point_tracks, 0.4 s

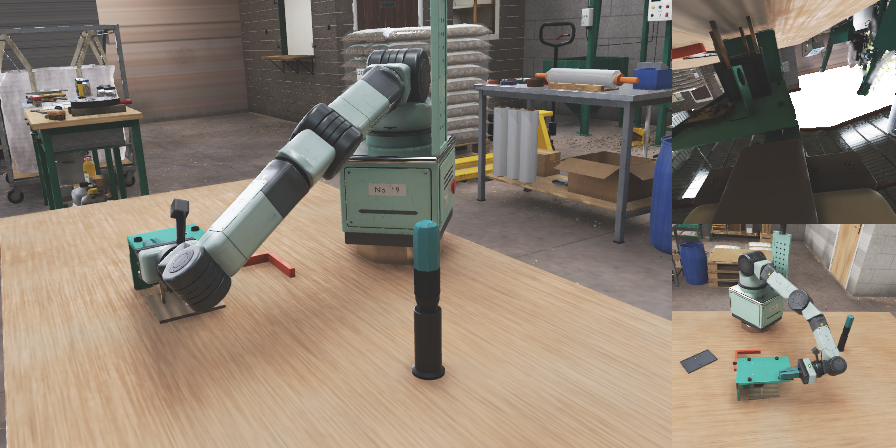R -314 41 1090, -53 -16 84, -85 19 -50, 5. Camera 479, -5 -96 -29
0: (173.8, 262.1, 0.990)
1: (159.2, 245.6, 1.097)
2: (144.5, 248.7, 1.084)

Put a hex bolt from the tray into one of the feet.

0: (173.7, 262.0, 0.990)
1: (163.6, 244.7, 1.100)
2: (140.0, 249.6, 1.080)
